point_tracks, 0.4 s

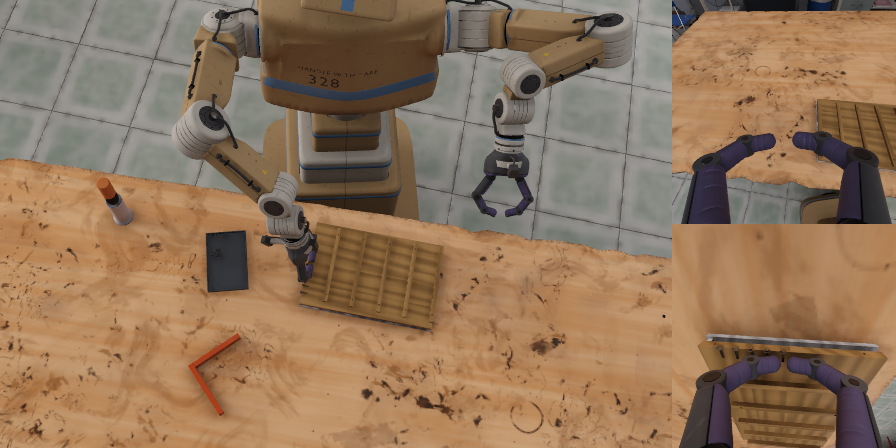R -56 96 1806, 21 45 87, 19 -89 41, 6, tips 0 -12 130, 0 11 130. L 351 -15 1637, -4 94 35, -100 -4 0, 17, tips 0 17 130, 0 -16 130. Base. Camera 1742, 2 -37 -93
0: (298.3, 242.2, 1.702)
1: (310.0, 268.9, 1.801)
2: (312.2, 258.9, 1.812)
3: (0.000, -0.012, 0.130)
4: (0.000, 0.011, 0.130)
10: (506.0, 161.8, 1.595)
11: (490.7, 215.6, 1.637)
12: (507.8, 216.4, 1.637)
13: (0.000, 0.017, 0.130)
14: (0.000, -0.016, 0.130)
base: (0.000, 0.000, 0.000)

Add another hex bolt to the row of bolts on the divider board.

0: (298.3, 239.2, 1.687)
1: (309.9, 266.8, 1.785)
2: (312.4, 255.7, 1.797)
4: (0.000, 0.012, 0.130)
10: (505.9, 161.7, 1.595)
11: (490.6, 215.5, 1.637)
12: (507.8, 216.3, 1.637)
